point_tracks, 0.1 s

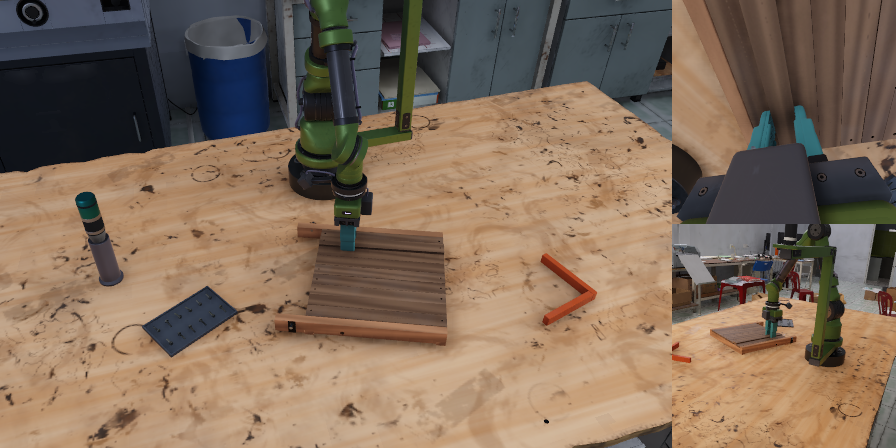R 26 31 1239, 0 77 64, -11 64 -76, 26. Camera 857, 0 -77 -64
0: (348.1, 191.5, 1.162)
1: (348.6, 230.9, 1.257)
2: (346.5, 245.7, 1.221)

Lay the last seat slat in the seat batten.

0: (348.0, 191.7, 1.164)
1: (348.5, 231.9, 1.256)
2: (346.6, 245.4, 1.223)
